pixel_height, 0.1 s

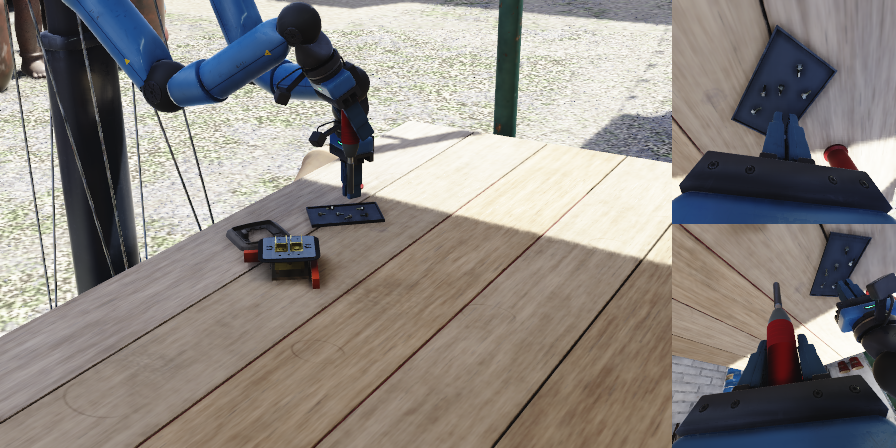R 30 505 1619, 44 87 20, -41 0 91, 38. L 17 694 1794, 0 100 1, -50 -1 87, 8. Base. Camera 740, -1 39 92, 100 2 0

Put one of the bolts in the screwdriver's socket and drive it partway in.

R357133237499497500490 L345193046500506500501 B500500500
